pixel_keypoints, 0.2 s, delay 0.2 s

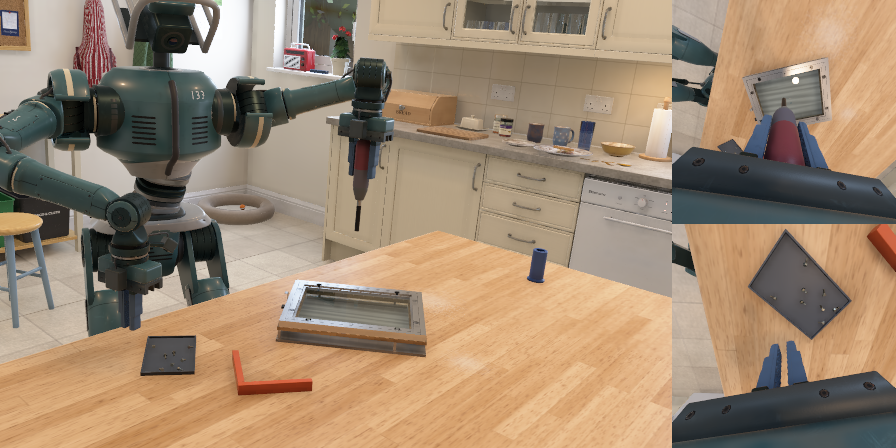R -378 179 1198, -7 96 28, 89 19 -41, 10. L 57 -114 1413, -7 96 28, 86 20 -47, 35. Base. Camera 614, 7 -96 -28

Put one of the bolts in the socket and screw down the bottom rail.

R308557505300647502317651508 L530337500529421506521418494 B500500500
